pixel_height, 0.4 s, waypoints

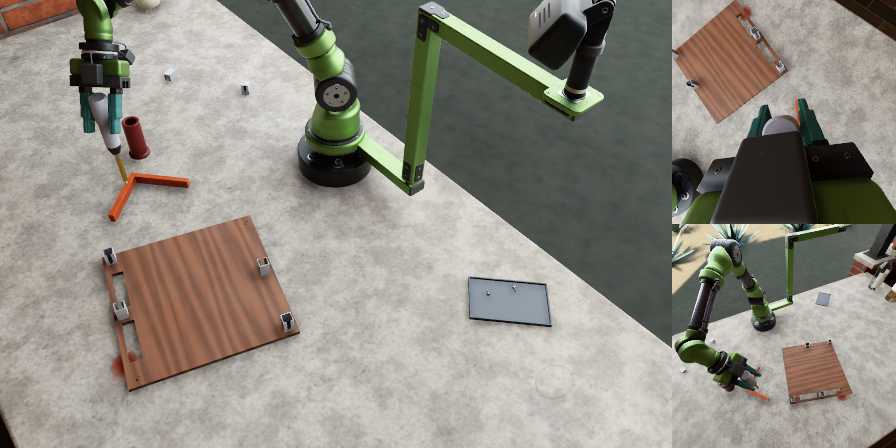R -442 748 934, -5 82 -57, -100 0 8, 39. Camera 970, 0 74 68, 100 0 0

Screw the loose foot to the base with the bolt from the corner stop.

R077177233500496501461
